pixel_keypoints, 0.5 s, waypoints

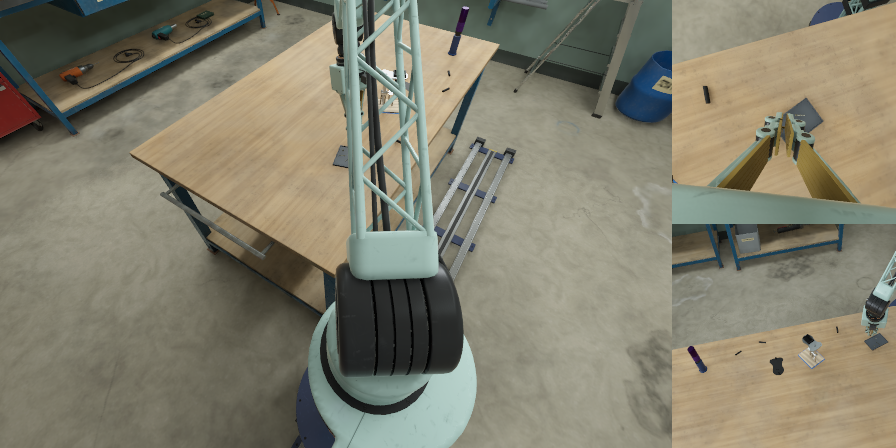R 73 -336 1137, 11 77 63, -86 39 -32, 6. Base. Camera 825, 0 -58 -82

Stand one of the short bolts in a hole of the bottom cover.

R542267456531319460528318465 B500500500
